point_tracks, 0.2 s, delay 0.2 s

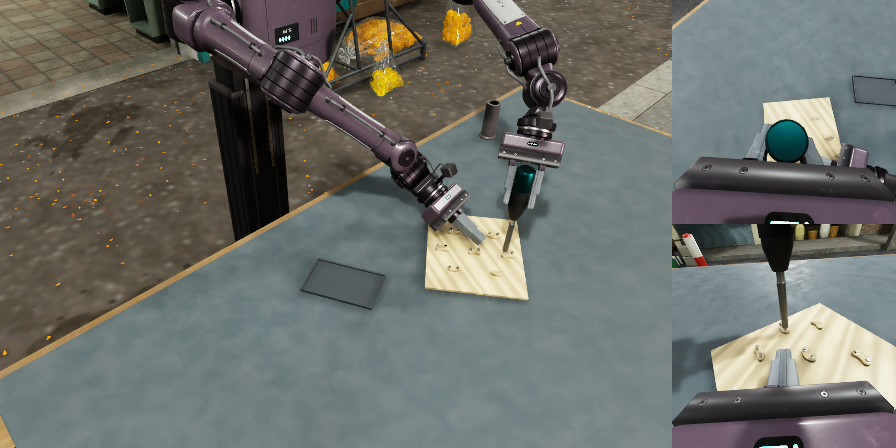R 307 29 1142, 70 70 -13, -62 50 -60, 0. L 350 -45 1013, -19 98 11, -94 -22 27, 35. Base. Camera 772, -1 -77 -64
0: (437.0, 197.8, 1.158)
1: (479.3, 234.2, 1.148)
2: (475.0, 239.0, 1.136)
10: (532.4, 137.1, 1.000)
11: (503.0, 196.4, 1.020)
12: (532.5, 202.2, 1.006)
base: (0.000, 0.000, 0.000)

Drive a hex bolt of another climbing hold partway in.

0: (436.2, 200.2, 1.161)
1: (477.6, 237.1, 1.154)
2: (473.4, 241.9, 1.142)
10: (532.0, 138.8, 1.002)
11: (512.0, 199.8, 1.018)
12: (522.8, 202.0, 1.012)
